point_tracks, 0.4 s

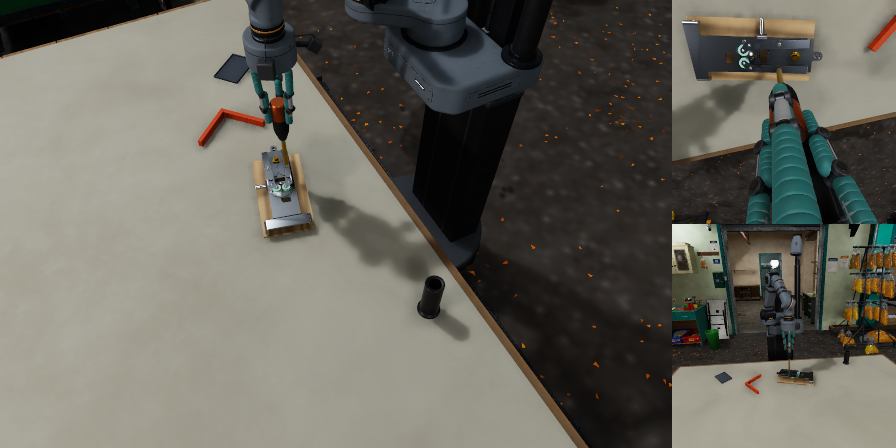R -123 -241 1176, 2 59 81, -83 -44 34, 36. Base. Camera 1025, -2 -59 -81
0: (272.2, 66.8, 1.079)
1: (288.6, 117.0, 1.166)
2: (268.3, 107.7, 1.185)
base: (0.000, 0.000, 0.000)

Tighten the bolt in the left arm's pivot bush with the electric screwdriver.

0: (272.3, 68.6, 1.082)
1: (286.7, 117.4, 1.171)
2: (270.5, 110.0, 1.186)
